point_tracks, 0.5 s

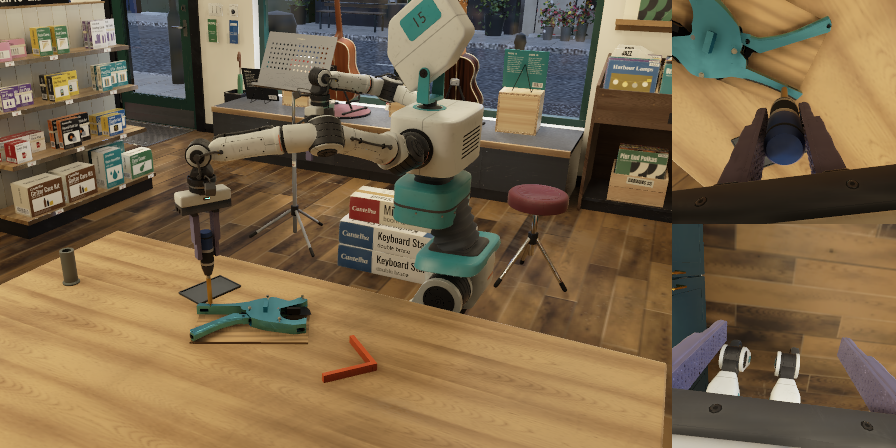R -57 -250 2265, -1 93 37, 48 -32 82, 128. L -326 72 1641, 0 93 37, -84 20 -51, 35. Base. Camera 868, 1 -93 -37
0: (318.8, 117.2, 2.221)
1: (307.8, 156.2, 2.205)
2: (329.0, 146.4, 2.326)
10: (202.8, 206.8, 1.596)
11: (195.9, 253.8, 1.627)
12: (216.2, 248.9, 1.655)
base: (0.000, 0.000, 0.000)

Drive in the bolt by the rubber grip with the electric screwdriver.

0: (318.6, 117.2, 2.220)
1: (307.6, 156.3, 2.204)
2: (328.8, 146.5, 2.325)
10: (203.2, 210.1, 1.598)
11: (198.2, 256.4, 1.632)
12: (214.8, 252.4, 1.655)
